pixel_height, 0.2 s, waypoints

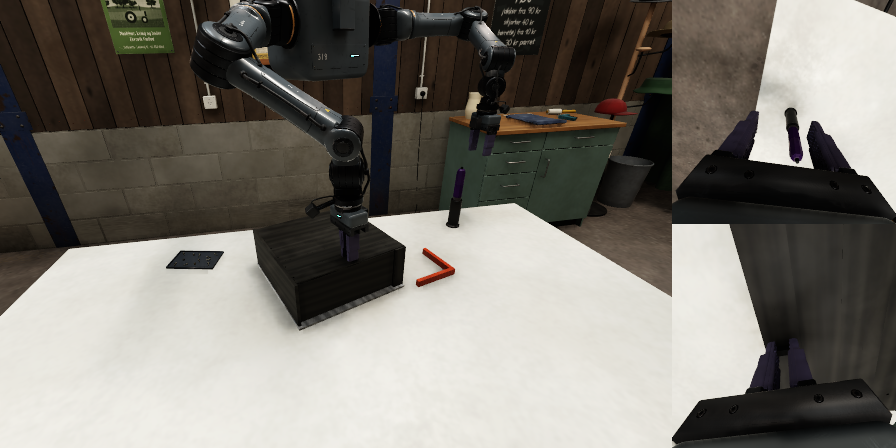R 25 439 683, 3 100 -4, -50 4 87, 17. L 506 313 1154, 0 100 0, 27 0 -96, 68. Base. Camera 581, -1 46 89, 100 2 0

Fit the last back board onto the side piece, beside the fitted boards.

R349253140503500502483 L479149268 B500500500
